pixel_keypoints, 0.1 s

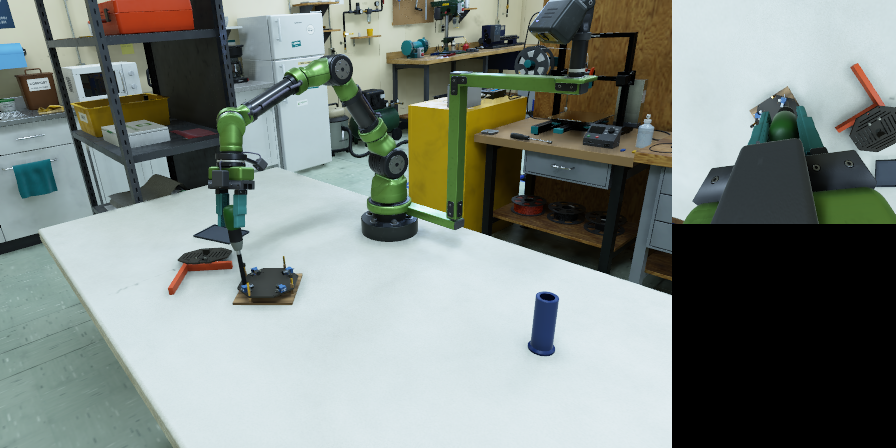R -236 -5 1091, -2 100 9, -88 -5 48, 36. Camera 590, -6 -92 -38

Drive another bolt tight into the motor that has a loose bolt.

R395420502399499511392498495
